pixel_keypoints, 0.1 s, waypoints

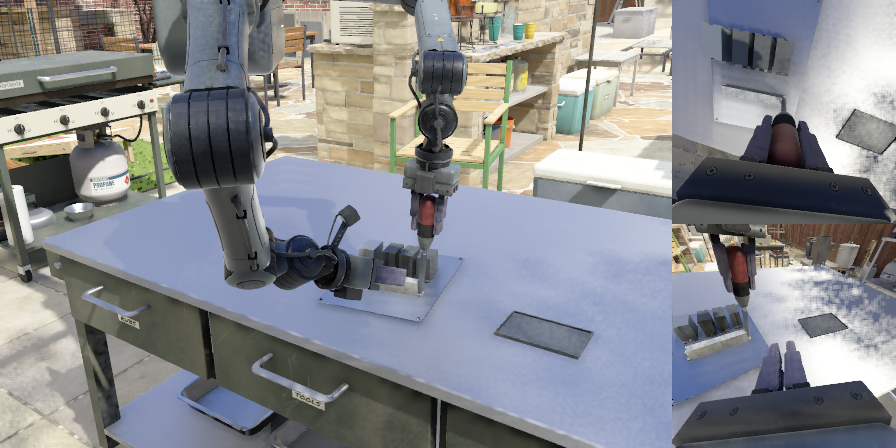R 100 89 1074, 78 15 61, 61 7 -79, 9. L 175 1 1214, -3 92 39, 90 19 -39, 34. Base. Camera 601, -3 -93 -36

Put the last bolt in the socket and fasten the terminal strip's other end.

R503567501551575503564579499 L595413500597504504582498496 B500500500
